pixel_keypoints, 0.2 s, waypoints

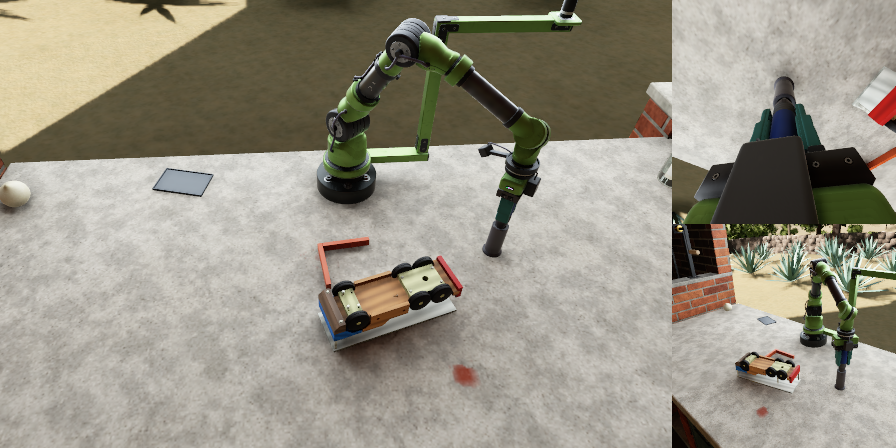R 398 -29 1134, 1 70 71, -57 59 -58, 33. Camera 1685, 1 -70 -71

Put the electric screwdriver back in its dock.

R681422501671474499664489504
